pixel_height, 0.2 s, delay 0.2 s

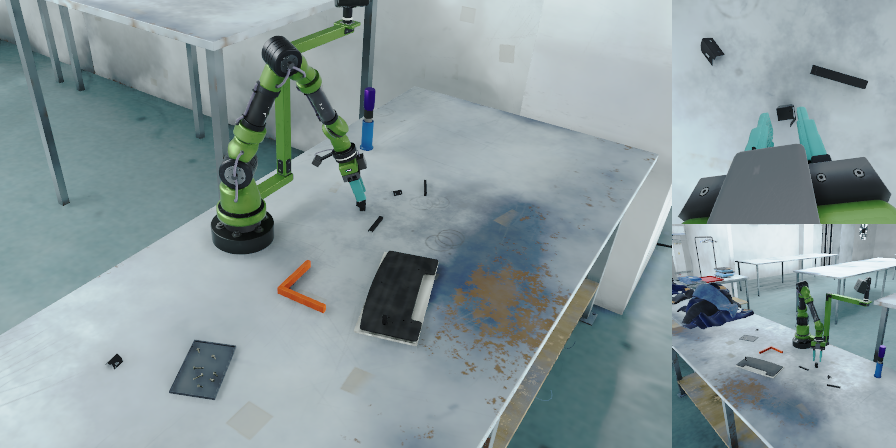R 97 949 1550, 36 93 0, -1 1 -100, 32. Camera 1005, 2 56 83, 100 -3 0

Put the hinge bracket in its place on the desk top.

R359194048500500500501
